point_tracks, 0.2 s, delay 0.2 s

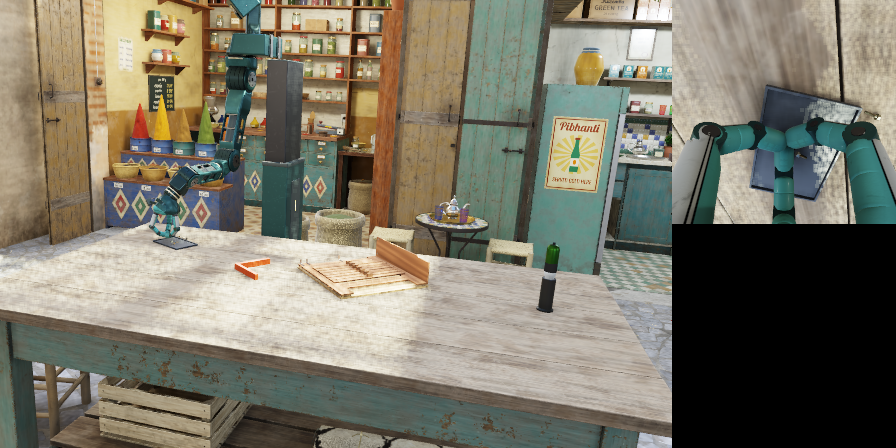R -640 50 2159, -11 98 19, 83 -1 55, 0, tips 0 -6 134, 9 5 137, -7 4 137. Base. Camera 605, 5 -97 -23
0: (166.3, 205.0, 2.137)
1: (161.8, 236.4, 2.154)
2: (167.1, 236.3, 2.165)
3: (0.000, -0.006, 0.134)
4: (0.009, 0.005, 0.137)
5: (-0.007, 0.004, 0.137)
base: (0.000, 0.000, 0.000)

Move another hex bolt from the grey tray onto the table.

0: (182.1, 203.2, 2.164)
1: (176.2, 234.4, 2.174)
2: (181.0, 234.3, 2.188)
3: (0.000, 0.000, 0.130)
4: (-0.002, -0.002, 0.127)
5: (0.005, -0.003, 0.127)
